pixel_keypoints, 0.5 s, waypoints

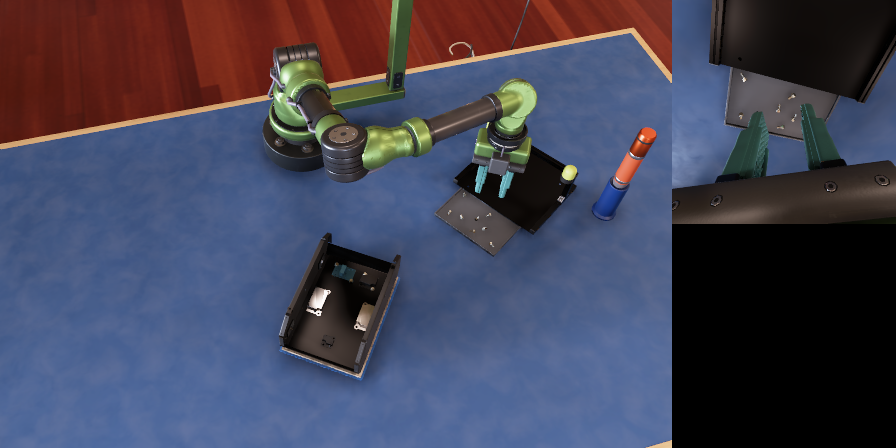R 302 -73 1271, -1 64 77, 96 22 -17, 35. Camera 1086, 0 -57 -82

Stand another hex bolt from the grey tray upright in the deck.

R629402524609452530629471523
